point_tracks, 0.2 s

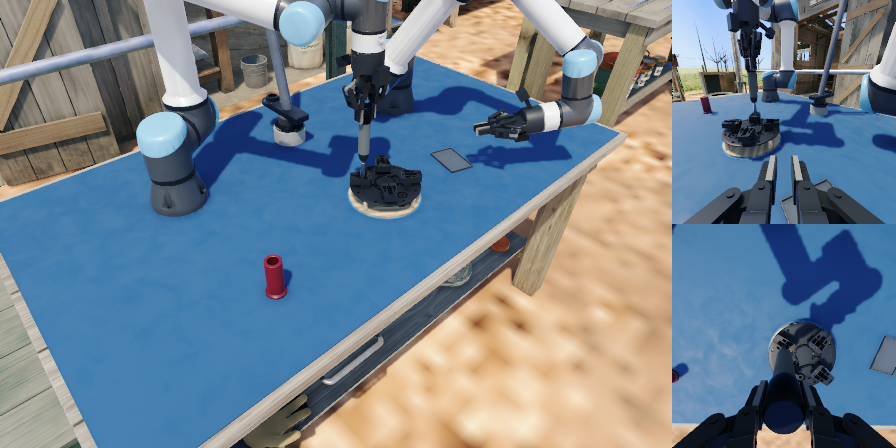R 71 -270 1134, 0 77 64, 75 -42 51, 34. L 406 -262 1301, -98 16 10, -3 -65 76, 15. Camera 788, 0 -76 -65
0: (366.9, 60.3, 1.057)
1: (356.6, 113.6, 1.120)
2: (372.9, 106.7, 1.148)
10: (527.9, 119.4, 1.289)
11: (481.4, 124.3, 1.314)
12: (484.8, 130.7, 1.288)

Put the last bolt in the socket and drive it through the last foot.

0: (366.5, 62.3, 1.061)
1: (357.6, 114.7, 1.125)
2: (371.2, 109.0, 1.148)
10: (527.8, 119.5, 1.289)
11: (481.4, 124.4, 1.314)
12: (484.7, 130.7, 1.288)
